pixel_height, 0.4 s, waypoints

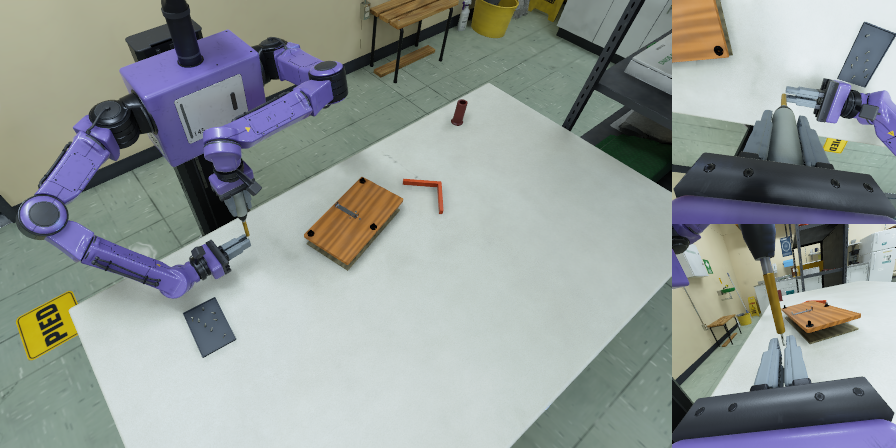R -256 985 689, 78 2 63, 63 0 -78, 9. L -245 836 697, 1 100 0, -79 1 -61, 32. Base. Camera 1088, 0 79 61, 100 0 0

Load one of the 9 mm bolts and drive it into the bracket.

R232254096480460516510 L255196267500500500468 B500500500
